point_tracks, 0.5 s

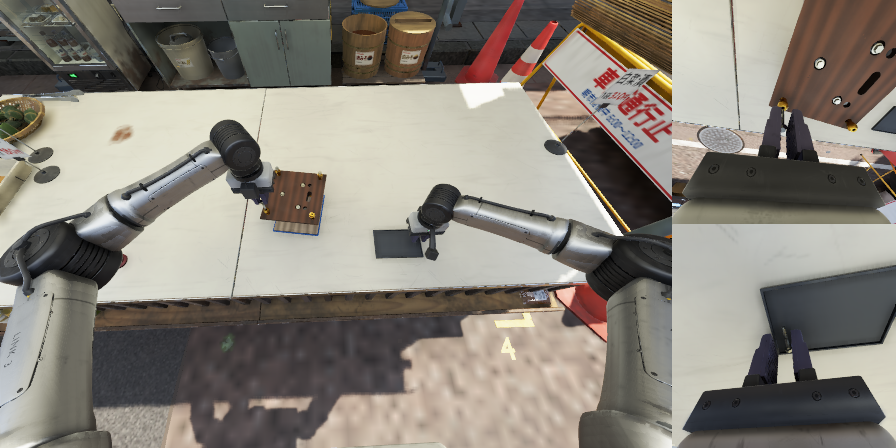R 255 34 693, 1 48 88, -100 5 -2, 20. L -198 -73 592, -1 46 89, 100 -4 3, 11. Base. Head -2 63. Camera 671, 0 -45 -89
0: (431.8, 214.1, 0.587)
1: (423.8, 233.7, 0.693)
2: (410.9, 234.4, 0.692)
10: (244.2, 163.6, 0.486)
11: (266.1, 195.1, 0.592)
12: (254.3, 195.5, 0.591)
base: (0.000, 0.000, 0.000)
head: (-0.042, 1.099)

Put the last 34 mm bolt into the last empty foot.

0: (427.3, 212.9, 0.606)
1: (419.6, 235.8, 0.705)
2: (410.3, 236.5, 0.704)
10: (243.0, 164.3, 0.487)
11: (265.1, 195.2, 0.594)
12: (254.9, 195.7, 0.594)
